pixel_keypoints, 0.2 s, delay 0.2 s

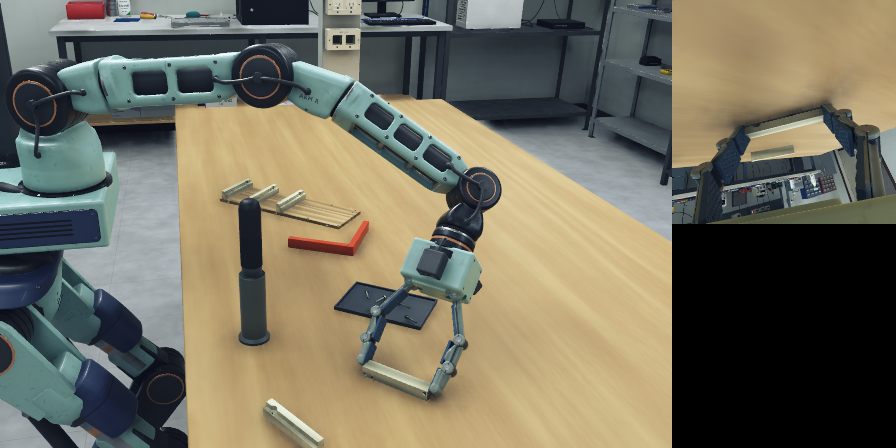R 89 200 929, -41 88 -26, 83 23 -51, 100. Base. Camera 1330, 2 -92 -40

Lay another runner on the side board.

R595584496529682494600722498 B500500500
